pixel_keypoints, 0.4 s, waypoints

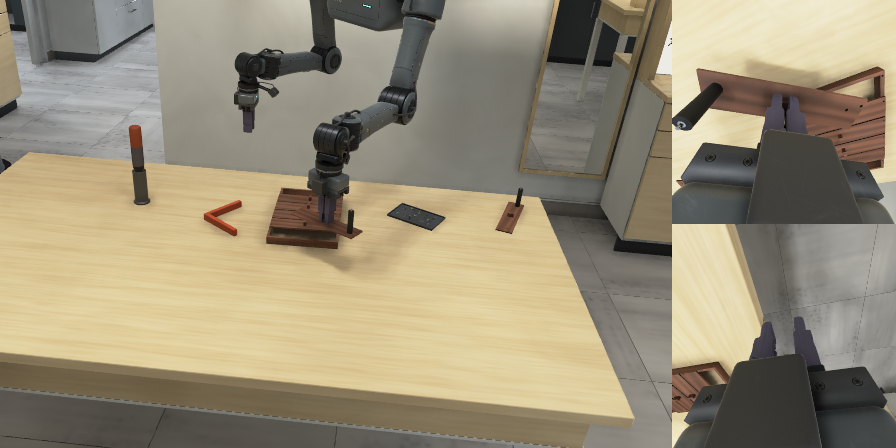R -290 -323 2141, -6 88 48, 9 -47 88, 25. L -24 -18 1630, -6 88 46, -80 -32 51, 7. Base. Camera 893, 6 -88 -48

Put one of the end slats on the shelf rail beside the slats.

R412302500411358500414351500 L470421522466484519473485526 B500500500
